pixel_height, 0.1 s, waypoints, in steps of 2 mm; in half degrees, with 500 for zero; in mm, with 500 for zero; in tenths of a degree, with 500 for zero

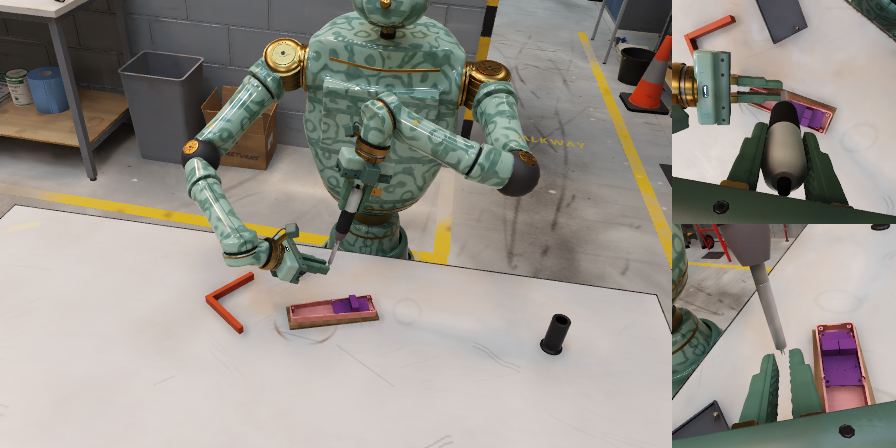R 8 878 983, 82 49 31, 36 -1 -93, 12. L 66 718 1005, -25 96 -10, 94 26 22, 30. Base. Camera 1739, 3 61 79, 100 -5 0

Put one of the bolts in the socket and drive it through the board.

R318268435500500500500 L352204513502492498470 B500501500
